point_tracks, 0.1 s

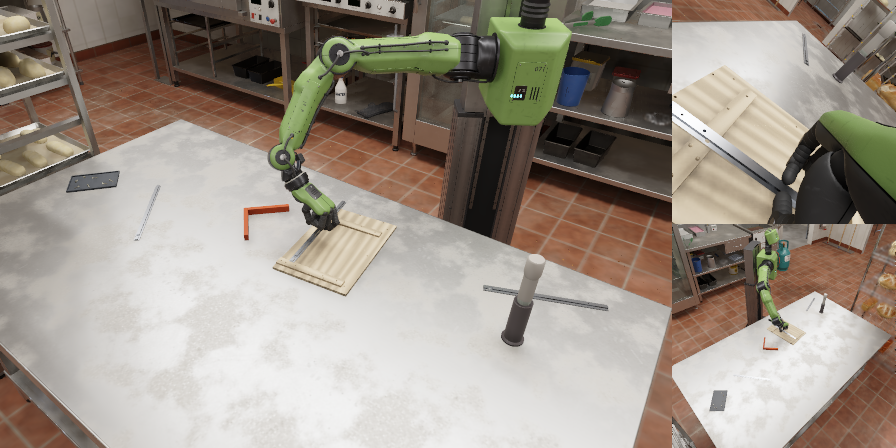R -40 16 1340, -1 83 55, 88 27 -40, 3, tips 18 33 107, 19 58 108, 6 45 62, -10 43 56. Base. Camera 845, 0 -81 -59
0: (319.6, 189.9, 1.274)
1: (316.4, 227.9, 1.345)
2: (323.9, 230.3, 1.336)
3: (0.018, 0.033, 0.107)
4: (0.019, 0.058, 0.108)
5: (0.006, 0.045, 0.062)
6: (-0.010, 0.043, 0.056)
base: (0.000, 0.000, 0.000)

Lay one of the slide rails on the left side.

0: (319.9, 190.5, 1.276)
1: (316.7, 228.7, 1.345)
2: (323.2, 230.8, 1.338)
3: (0.019, 0.039, 0.103)
4: (0.020, 0.052, 0.105)
5: (0.006, 0.045, 0.063)
